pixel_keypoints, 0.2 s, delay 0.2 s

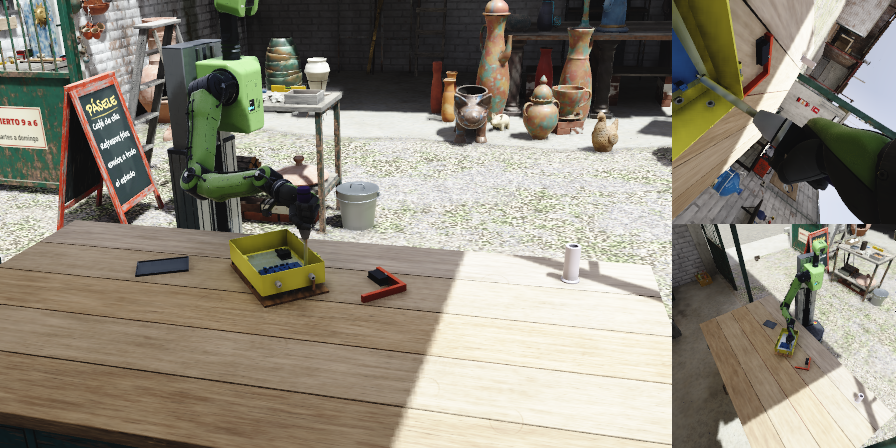R -84 -4 1730, -1 47 -88, 100 9 4, 0, tips 36 62 104, 20 35 71, 5 34 71, -9 30 66. Base. Camera 1590, -3 -93 -37

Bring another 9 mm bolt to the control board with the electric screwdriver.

R468466502462497502470498502t498503498i502511485m500509488r498511487 B500500500
